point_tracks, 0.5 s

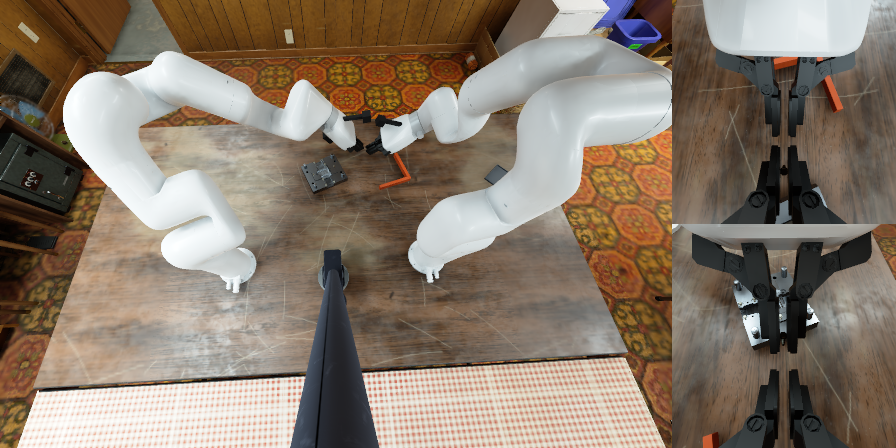R 135 -275 809, -76 26 59, -5 -93 36, 8. L 73 -279 789, 63 24 74, 7 93 -36, 6. Camera 782, 0 -36 -93
0: (403.7, 129.9, 0.739)
1: (372.8, 149.9, 0.804)
2: (372.0, 143.7, 0.814)
10: (334.1, 124.5, 0.701)
11: (356.0, 146.7, 0.785)
12: (355.3, 140.8, 0.794)

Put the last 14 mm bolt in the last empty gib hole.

0: (432.0, 122.5, 0.720)
1: (398.0, 144.8, 0.782)
2: (397.7, 138.1, 0.803)
10: (332.6, 115.5, 0.656)
11: (348.1, 138.4, 0.761)
12: (346.2, 133.8, 0.767)
